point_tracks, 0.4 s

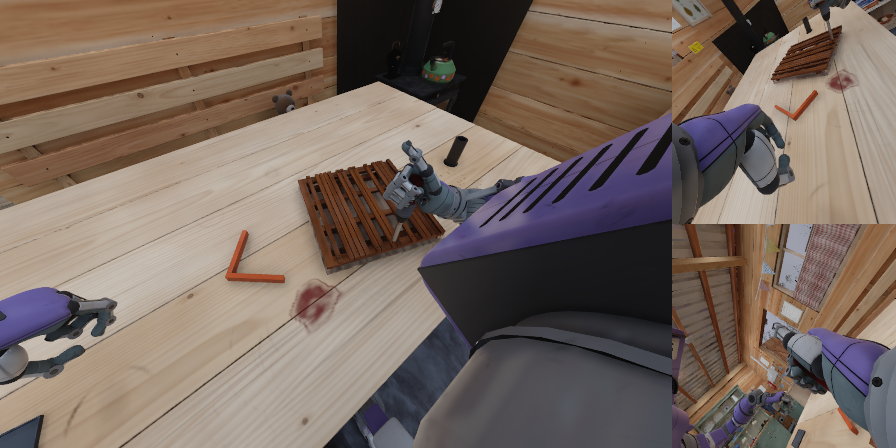R 94 -42 350, -66 39 -64, -64 -74 20, 0, tips 67 94 80, 21 33 67, 5 33 68, -11 32 65. L -339 165 312, -1 62 78, -41 71 -57, 4, tips 18 -33 106, 18 -61 108, 6 -44 74, -10 -40 66. Base. Head -38 52. Camera 490, 0 -62 -79
0: (425.5, 176.4, 0.427)
1: (399.4, 201.0, 0.348)
2: (390.5, 191.8, 0.352)
3: (0.067, 0.094, 0.080)
4: (0.021, 0.033, 0.067)
5: (0.005, 0.033, 0.068)
6: (-0.011, 0.032, 0.065)
10: (-12.2, 315.3, 0.218)
11: (82.7, 350.1, 0.305)
12: (100.5, 332.5, 0.319)
13: (0.018, -0.033, 0.106)
14: (0.018, -0.061, 0.108)
15: (0.006, -0.044, 0.074)
16: (-0.010, -0.040, 0.066)
base: (0.000, 0.000, 0.000)
head: (-0.662, 0.909)

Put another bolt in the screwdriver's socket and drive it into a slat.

0: (425.0, 177.5, 0.430)
1: (399.1, 202.0, 0.350)
2: (390.2, 192.9, 0.354)
3: (0.064, 0.096, 0.079)
4: (0.021, 0.034, 0.063)
5: (0.005, 0.036, 0.060)
6: (-0.012, 0.036, 0.058)
10: (-12.1, 314.9, 0.218)
11: (82.9, 349.7, 0.306)
12: (100.3, 332.5, 0.319)
head: (-0.659, 0.908)
